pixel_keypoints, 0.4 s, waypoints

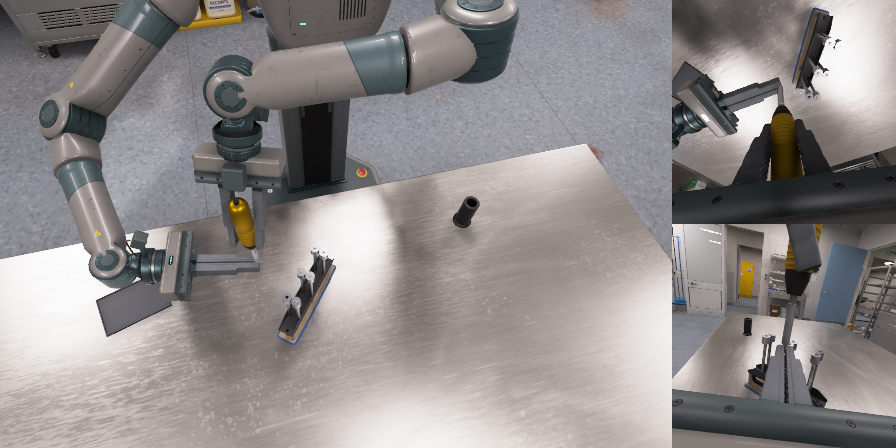R -163 80 807, 99 0 14, 8 86 -50, 1. L -152 26 697, -6 81 58, 100 9 -3, 33. Camera 922, 3 -50 -87

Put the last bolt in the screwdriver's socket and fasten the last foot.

R355559498418552495417563499 L406432502417524503406521502
